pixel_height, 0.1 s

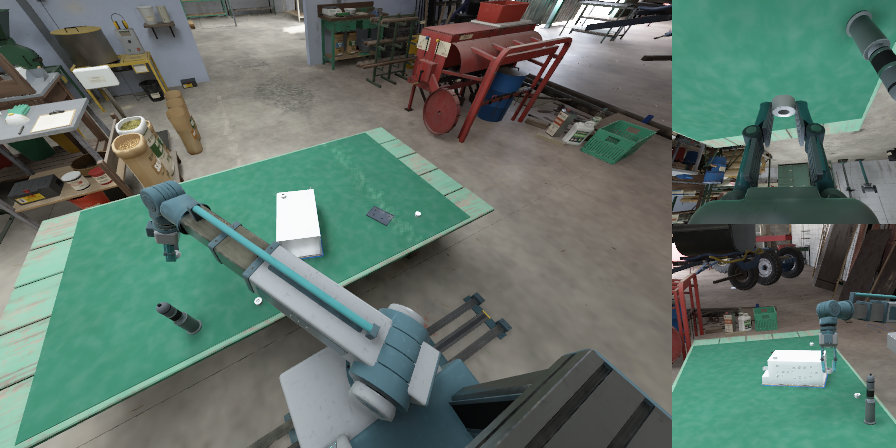R -505 584 381, -38 92 -10, 24 0 -97, 25. Base. Head -28 50. Camera 806, 0 76 65, 100 0 0

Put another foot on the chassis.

R190238238499496499494
